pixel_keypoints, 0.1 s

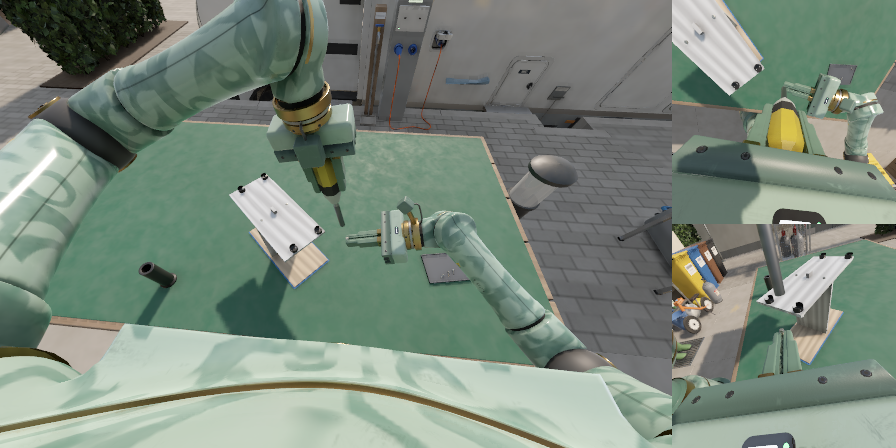R 37 39 526, -93 12 35, 9 -84 54, 2. L -11 -69 384, 20 54 81, 98 -4 -21, 33. Base. Head 5 57. Camera 678, 0 -55 -84

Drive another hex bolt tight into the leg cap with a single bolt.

R569514491516525490516517483 L475343491501438502490440484 B500500500
